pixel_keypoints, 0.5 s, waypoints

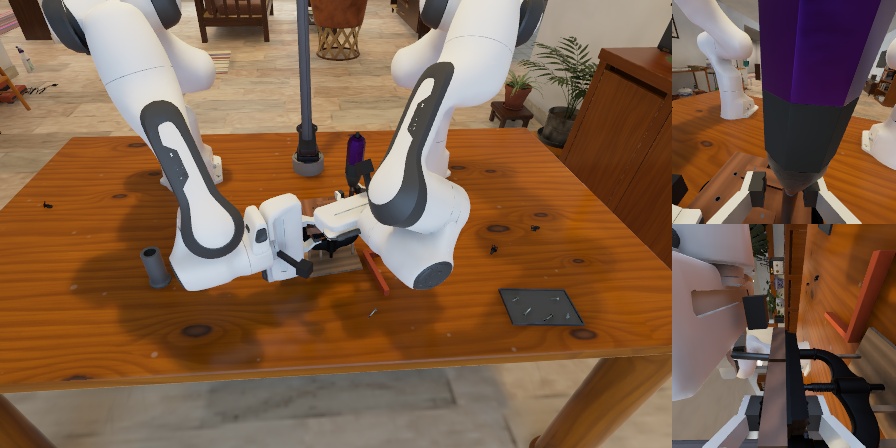R -44 14 836, 89 -28 37, -2 78 63, 34. L 29 -65 824, -44 -53 72, 89 -32 31, 30. Camera 669, 1 -78 -63

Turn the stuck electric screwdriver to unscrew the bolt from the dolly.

R425534500478503512478513487 L541497501517450495508454506
